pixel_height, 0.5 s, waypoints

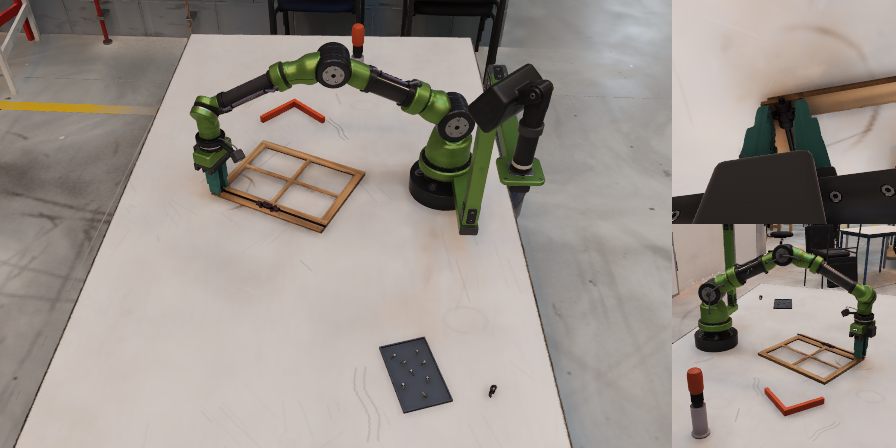R -298 1016 1204, 0 100 0, 45 0 89, 20. Camera 1043, 0 69 72, 100 1 0

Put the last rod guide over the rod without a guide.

R216176053500500500510
